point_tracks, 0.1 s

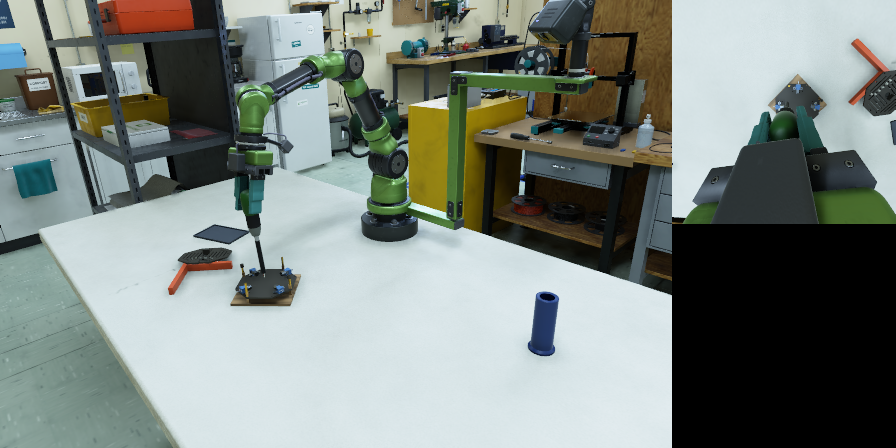R -190 -38 1045, -8 98 20, -75 -19 64, 36. Camera 590, -6 -92 -38
0: (249.6, 149.5, 1.021)
1: (255.7, 207.5, 1.027)
2: (239.4, 203.2, 1.063)

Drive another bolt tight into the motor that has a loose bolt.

0: (257.9, 152.8, 1.008)
1: (259.4, 210.0, 1.027)
2: (253.2, 208.5, 1.039)
